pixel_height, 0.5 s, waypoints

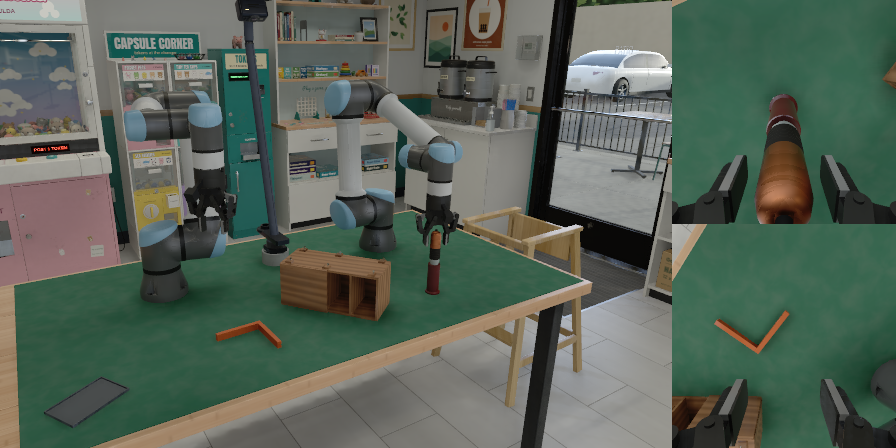R -309 427 1266, 0 100 0, -94 0 33, 55. L 316 574 1563, 0 100 0, -98 0 -19, 55. Camera 758, 0 32 95, 100 0 0

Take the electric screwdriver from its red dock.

R213223331500500500499 L435238184500500502482
